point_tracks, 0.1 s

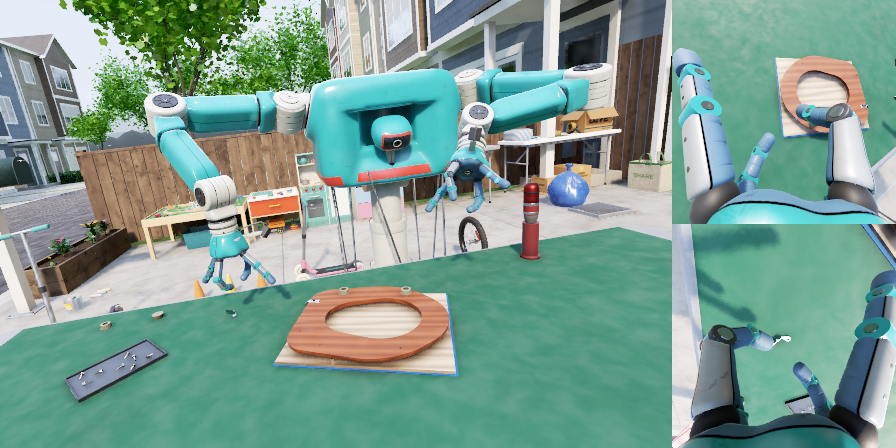R -225 139 806, 15 96 25, -37 29 -88, 34, tips 0 -24 112, 96 0 108, 0 24 111, -93 0 112. L 259 -44 722, -28 87 -40, -80 -44 -40, 37, tips 0 26 122, 94 0 110, 0 -24 121, -95 0 109. Base. Camera 382, -12 -96 -25
0: (224.6, 233.8, 0.777)
1: (243.8, 278.6, 0.830)
2: (229.1, 288.9, 0.782)
3: (0.000, -0.024, 0.112)
4: (0.096, 0.000, 0.108)
5: (0.000, 0.024, 0.111)
6: (-0.093, 0.000, 0.112)
10: (469.0, 154.8, 0.770)
11: (452.3, 194.8, 0.710)
12: (470.6, 207.8, 0.733)
13: (0.000, 0.026, 0.122)
14: (0.094, 0.000, 0.110)
15: (0.000, -0.024, 0.121)
16: (-0.095, 0.000, 0.109)
base: (0.000, 0.000, 0.000)

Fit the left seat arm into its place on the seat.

0: (217.9, 239.8, 0.784)
1: (235.0, 285.1, 0.832)
2: (223.4, 293.1, 0.796)
3: (0.000, -0.017, 0.112)
5: (0.000, 0.016, 0.111)
6: (-0.096, 0.000, 0.108)
10: (469.0, 154.7, 0.770)
11: (458.4, 199.0, 0.718)
12: (464.8, 203.6, 0.726)
13: (0.000, 0.000, 0.109)
14: (0.089, 0.000, 0.114)
15: (0.000, 0.010, 0.100)
16: (-0.091, 0.000, 0.112)
